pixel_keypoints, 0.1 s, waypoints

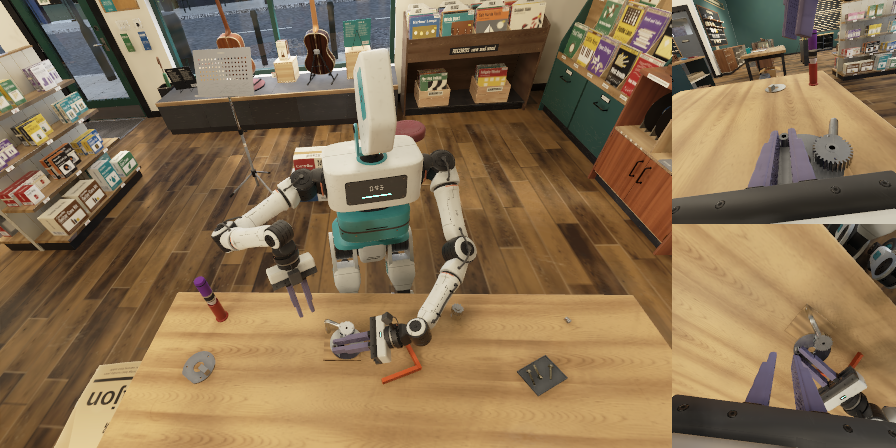R -90 252 936, 23 87 43, 90 -36 25, 25. L 4 382 990, -90 29 33, 5 -68 73, 15. Base. Camera 1038, -10 -73 -67

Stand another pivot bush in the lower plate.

R458577500462631500476621500 L536671499501671503500691496 B500500500
